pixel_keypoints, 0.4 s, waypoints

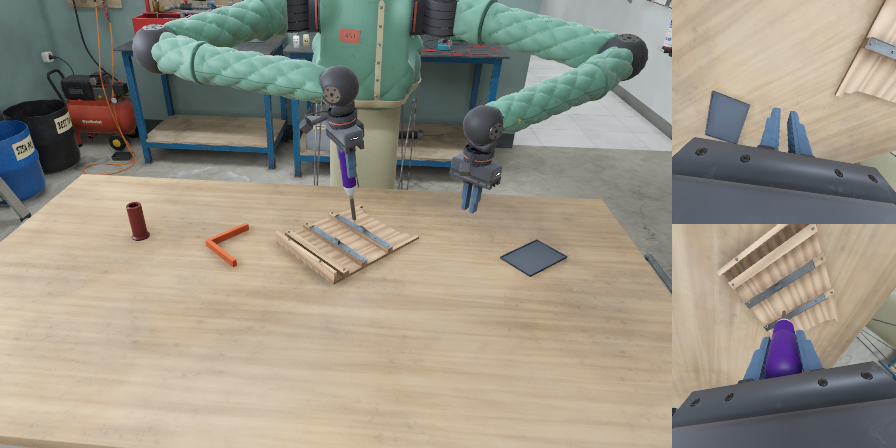R 29 -134 1209, 11 78 62, -42 -53 74, 33. L 329 -44 1230, -1 85 53, -70 -38 60, 12. Base. Camera 760, 0 -85 -53

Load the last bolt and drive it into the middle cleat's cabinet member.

R483344548485414548482410527 L639405500626468500637475500 B500500500
